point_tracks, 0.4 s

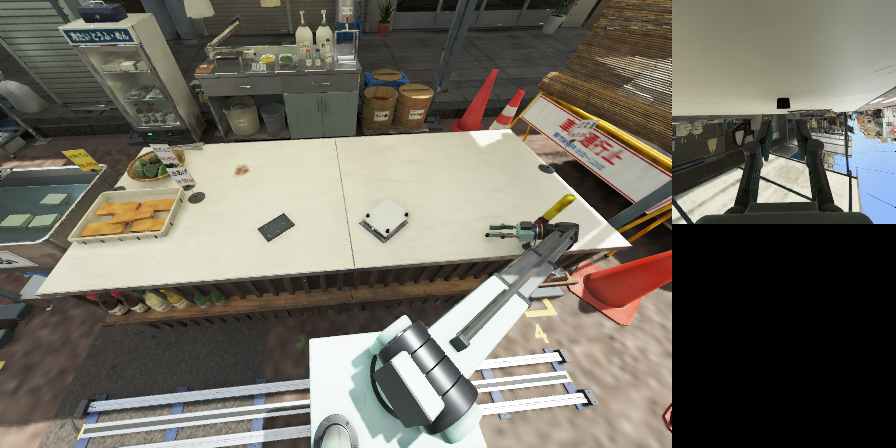R 700 30 996, -81 -2 59, -42 72 -55, 30. Base. Head -5 52. Camera 852, 0 -61 -79
0: (527.9, 230.8, 0.926)
1: (492.6, 225.7, 1.010)
2: (492.3, 234.1, 0.983)
base: (0.000, 0.000, 0.000)
head: (-0.094, 0.915)

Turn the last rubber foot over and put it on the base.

0: (527.7, 231.6, 0.929)
1: (492.5, 226.5, 1.013)
2: (492.2, 234.8, 0.985)
